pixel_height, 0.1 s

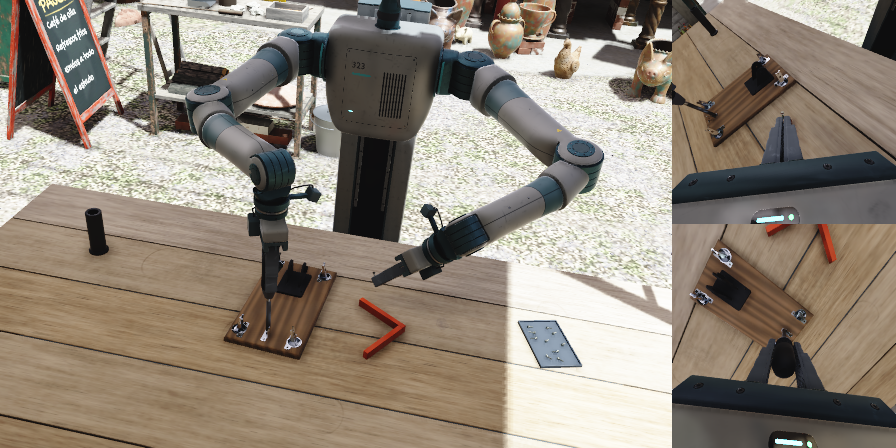R -75 823 1038, 0 100 0, 23 0 -97, 33. L 167 887 1143, -57 75 34, 68 20 71, 2. Base. Camera 982, 4 54 84, 100 -8 0

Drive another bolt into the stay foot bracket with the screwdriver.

R268281153500500499490 L369276096507496501498 B500500500
